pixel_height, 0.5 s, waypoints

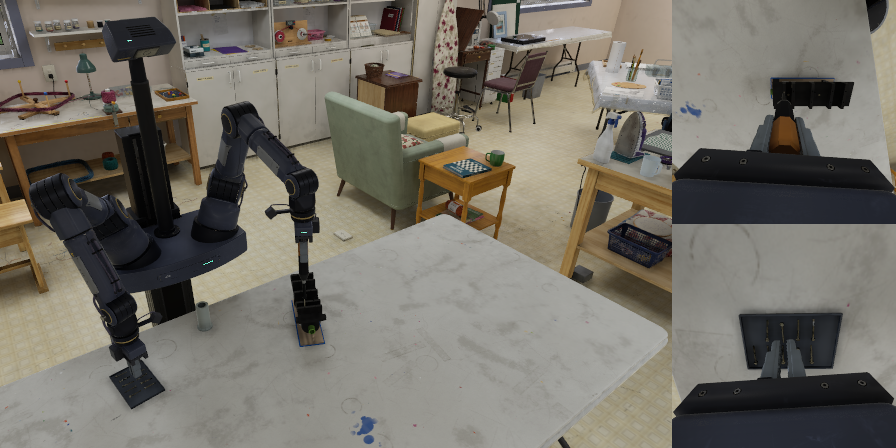R -545 1043 997, 0 100 1, 73 0 -68, 8. L -84 777 1186, 0 100 0, -10 0 99, 28. Base. Camera 1081, 1 50 87, 100 -1 0

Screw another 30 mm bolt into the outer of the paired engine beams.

R136374020500501500501 L302254301500500500472
